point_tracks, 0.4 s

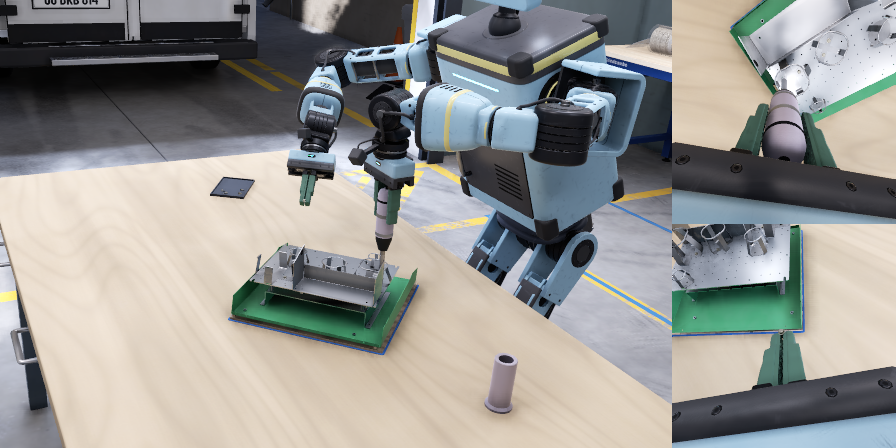R -73 -57 1811, -15 89 -43, -99 -12 9, 2. L 97 -20 1499, -4 92 39, -46 -37 81, 36. Base. Camera 1546, 6 -92 -39
0: (312.2, 155.4, 1.863)
1: (308.7, 199.3, 1.810)
2: (299.6, 198.2, 1.812)
10: (388.7, 154.1, 1.452)
11: (377.5, 207.7, 1.522)
12: (392.2, 217.9, 1.477)
base: (0.000, 0.000, 0.000)

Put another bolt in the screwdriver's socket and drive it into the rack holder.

0: (312.1, 155.5, 1.863)
1: (308.2, 199.3, 1.810)
2: (299.9, 198.4, 1.812)
10: (389.5, 135.4, 1.440)
11: (382.9, 193.1, 1.497)
12: (388.2, 196.7, 1.480)
